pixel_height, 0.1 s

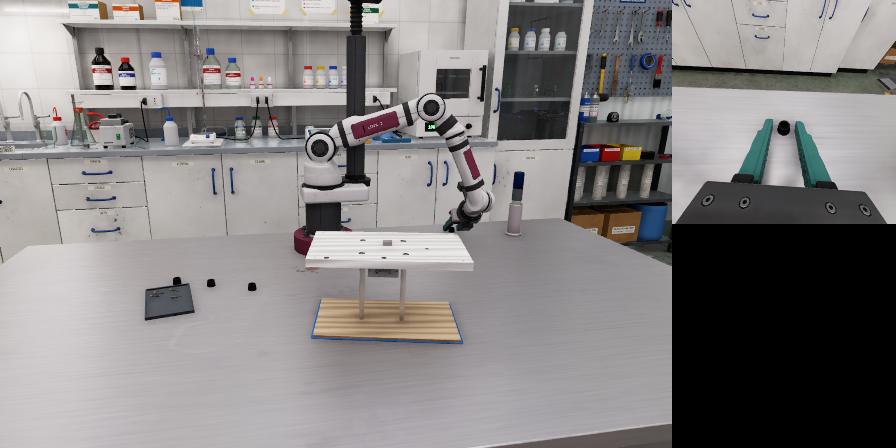R 366 432 1423, -7 56 83, 100 1 8, 32. Camera 449, 0 28 96, 100 1 0

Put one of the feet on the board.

R451227016500500500468
